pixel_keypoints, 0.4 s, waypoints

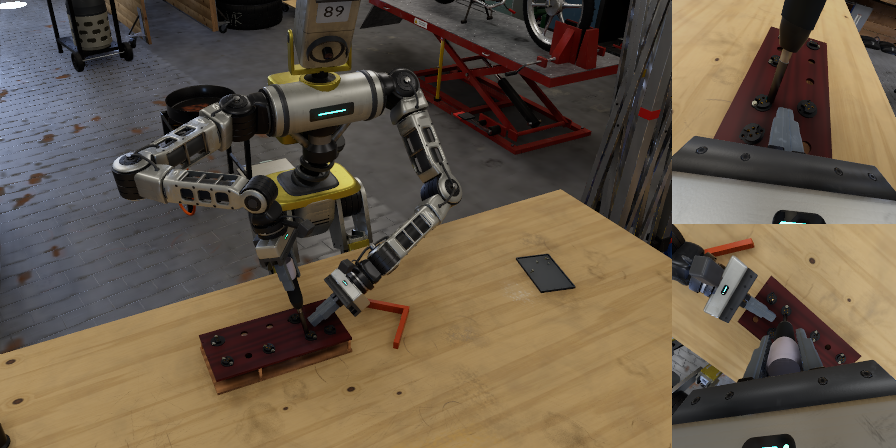R -94 115 1347, 27 83 49, -22 55 -81, 34. L -48 217 1449, -76 65 -4, -46 -48 75, 0. Base. Camera 1794, 0 -84 -55

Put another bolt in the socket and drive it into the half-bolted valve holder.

R434507501453572491451581511 L517596509477644515482654512 B500500500
